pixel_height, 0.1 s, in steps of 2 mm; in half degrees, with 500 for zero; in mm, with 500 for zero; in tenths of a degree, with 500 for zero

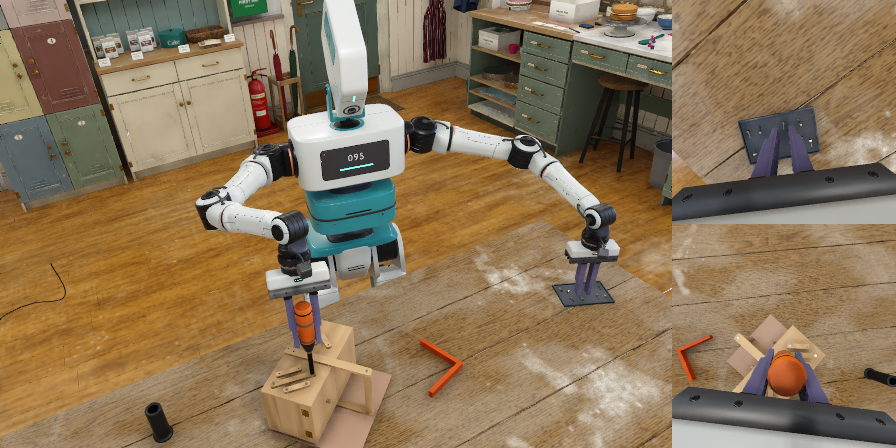R -128 826 817, 5 97 -26, -98 0 -19, 37. L 649 1062 1186, 0 100 0, -100 0 2, 17. Base. Camera 1854, -4 55 84, 100 8 0

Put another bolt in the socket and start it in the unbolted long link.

R307340511501500500464 L582289396500500500500 B500500500
